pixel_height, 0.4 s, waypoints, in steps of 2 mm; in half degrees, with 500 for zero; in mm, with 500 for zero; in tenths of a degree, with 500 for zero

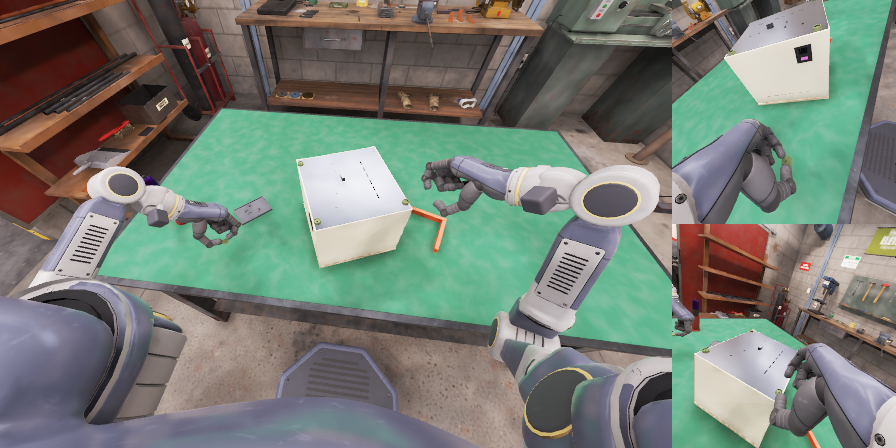R 189 340 308, -47 87 14, -37 -34 87, 14, tips 18 26 107, 17 67 108, 7 44 74, -10 40 66, -22 39 59. L -288 504 301, 9 96 -28, -72 -13 -68, 3, tips 18 -33 106, 18 -59 108, 7 -44 69, -10 -41 62, -21 -40 56. Base. Camera 1380, 0 82 58, 100 0 0

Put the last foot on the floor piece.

R438196526510495534501t500500500i501500500m500500500r500500500l500500500 L246227462478473496498t499499499i500501499m500500500r500500499l501500499 B500500500
